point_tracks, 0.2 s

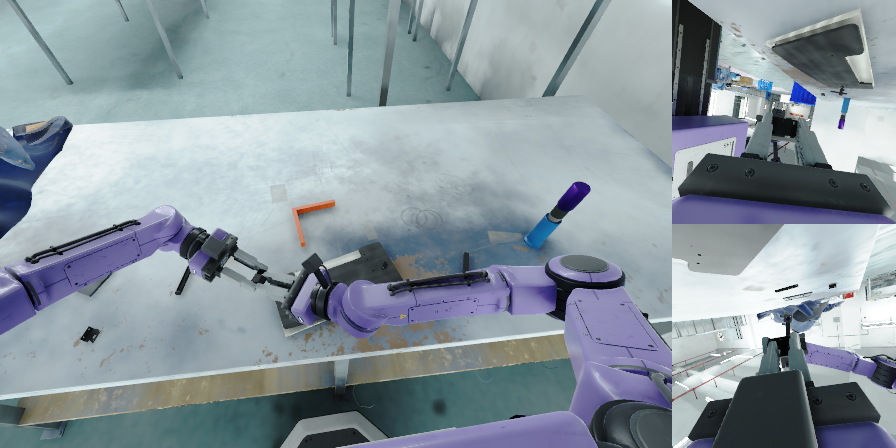R -138 120 596, -88 -11 46, -39 72 -58, 16. L -164 110 611, 87 48 3, 38 -72 58, 33. Base. Camera 683, 0 -62 -78
0: (317.6, 296.1, 0.541)
1: (271.1, 275.5, 0.607)
2: (261.7, 290.6, 0.586)
10: (203.6, 248.2, 0.607)
11: (262.0, 265.9, 0.626)
12: (248.3, 287.1, 0.596)
base: (0.000, 0.000, 0.000)

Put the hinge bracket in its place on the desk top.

0: (317.5, 296.2, 0.541)
1: (268.9, 279.1, 0.602)
2: (263.8, 287.4, 0.590)
10: (203.5, 248.2, 0.607)
11: (263.7, 263.1, 0.630)
12: (246.5, 289.9, 0.592)
